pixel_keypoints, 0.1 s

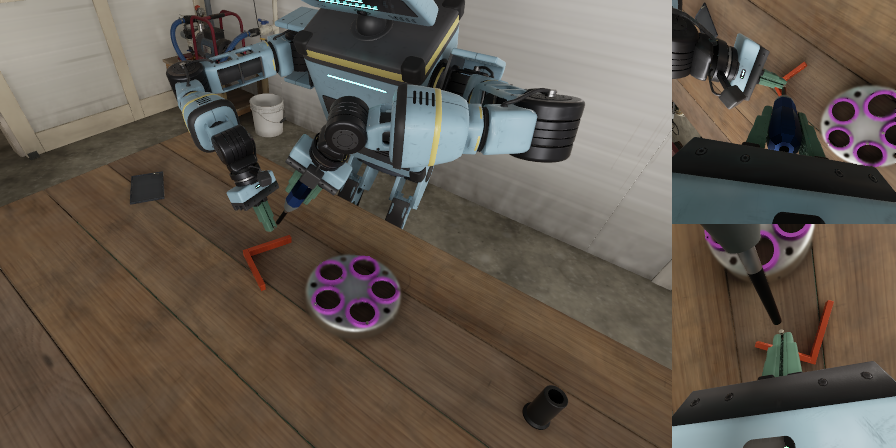R -161 3 895, 31 85 43, -56 53 -64, 2. L -75 -66 760, -45 46 77, 82 55 15, 33. Base. Camera 713, 4 -75 -67

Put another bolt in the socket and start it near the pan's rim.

R414432495436497493432501498 L488399499467455496459446503 B500500500
